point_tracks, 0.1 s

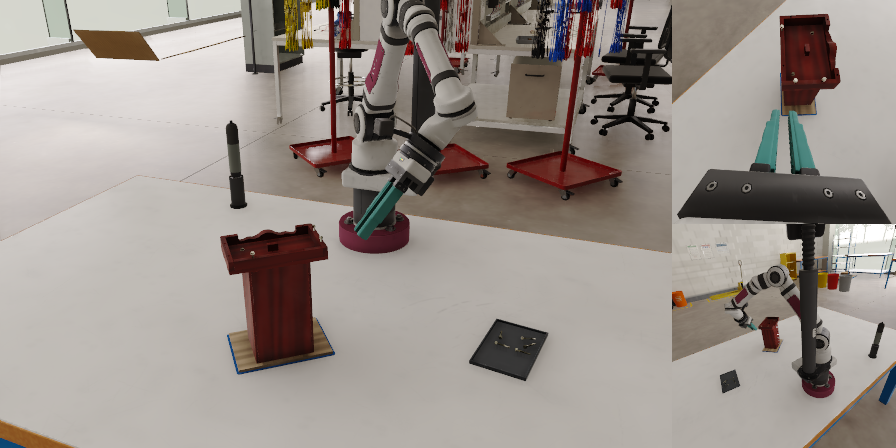R 46 9 1008, -59 79 15, -19 -32 93, 12. Camera 649, -2 -91 -41
0: (407.4, 169.1, 0.990)
1: (365.3, 231.6, 0.994)
2: (360.7, 225.2, 1.023)

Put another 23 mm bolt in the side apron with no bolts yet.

0: (421.8, 182.1, 0.990)
1: (394.7, 252.0, 1.003)
2: (391.4, 245.7, 1.033)
